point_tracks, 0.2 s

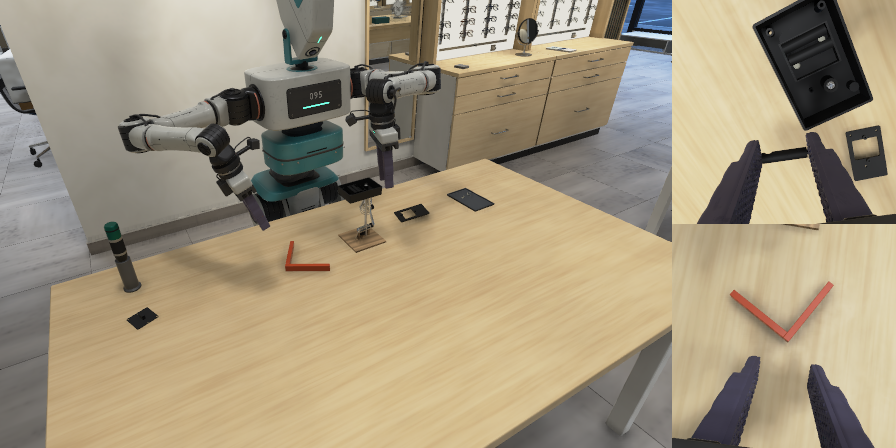R -204 -11 1155, 32 71 63, 49 45 -75, 47. L 147 -129 1250, 13 84 54, -19 -51 84, 43. Base. Camera 784, -3 -85 -53
0: (239.1, 185.1, 1.079)
1: (255.2, 213.7, 1.180)
2: (264.0, 224.6, 1.130)
10: (382.6, 140.3, 1.186)
11: (382.3, 174.4, 1.277)
12: (388.6, 183.5, 1.224)
base: (0.000, 0.000, 0.000)

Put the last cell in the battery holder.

0: (239.1, 185.1, 1.079)
1: (255.3, 213.7, 1.180)
2: (264.1, 224.6, 1.130)
10: (373.1, 141.0, 1.161)
11: (368.4, 176.9, 1.248)
12: (378.5, 185.1, 1.199)
